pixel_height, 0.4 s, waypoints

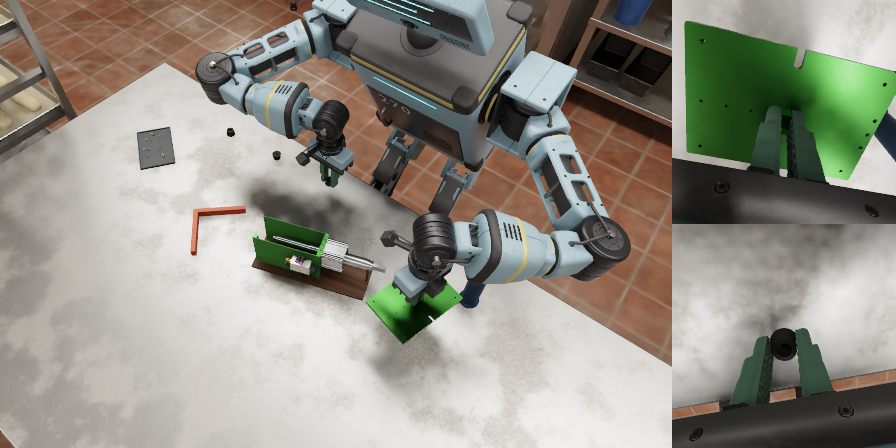R 5 1022 881, 0 100 0, -79 -1 62, 21. L 181 920 484, 0 100 1, 79 0 61, 7. Base. Camera 1074, 2 81 58, 100 -2 0

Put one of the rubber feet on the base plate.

R329178052500500500479 L354259158500549499493 B500500500
